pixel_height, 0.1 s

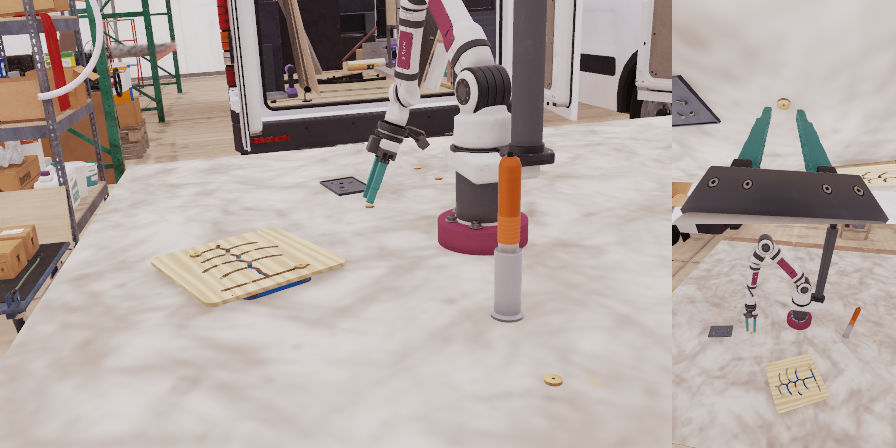R 51 416 1478, -37 93 -5, 12 -1 -99, 36. Camera 443, -2 31 95, 100 6 0

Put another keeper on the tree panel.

R368196026
